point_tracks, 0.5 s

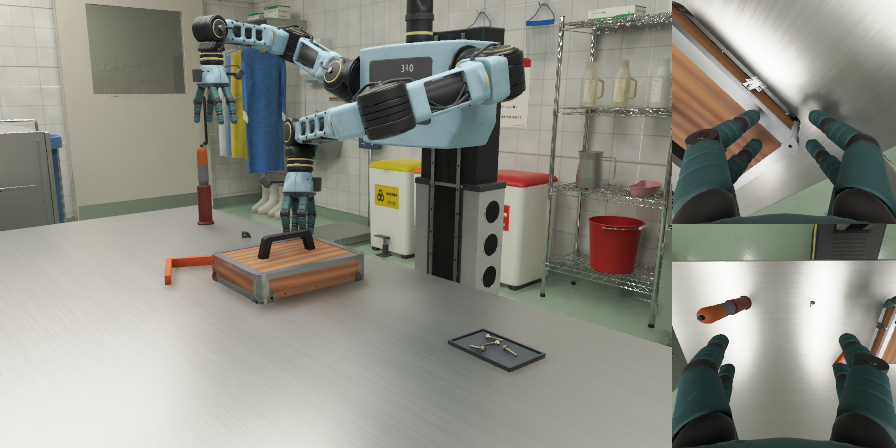R -315 -274 1527, 1 98 22, 64 16 -76, 112, tips 19 -66 131, 19 66 131, -19 66 131, -19 -66 131. L -84 18 1319, -2 100 1, 17 0 98, 50, tips 19 33 131, 19 -33 131, -19 -33 131, -19 33 131. Base. Camera 366, -1 -98 -22
0: (211.3, 69.6, 1.501)
1: (202.1, 116.7, 1.577)
2: (226.4, 118.0, 1.477)
3: (0.019, -0.066, 0.131)
4: (0.019, 0.066, 0.131)
5: (-0.019, 0.066, 0.131)
6: (-0.019, -0.066, 0.131)
10: (298.7, 177.5, 1.319)
11: (301.3, 230.7, 1.354)
12: (293.9, 231.2, 1.285)
13: (0.019, 0.033, 0.131)
14: (0.019, -0.033, 0.131)
15: (-0.019, -0.033, 0.131)
16: (-0.019, 0.033, 0.131)
base: (0.000, 0.000, 0.000)

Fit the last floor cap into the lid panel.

0: (211.4, 69.5, 1.500)
1: (202.2, 116.6, 1.576)
2: (226.5, 117.9, 1.476)
10: (298.6, 178.2, 1.309)
11: (300.9, 231.8, 1.344)
12: (293.3, 232.3, 1.275)
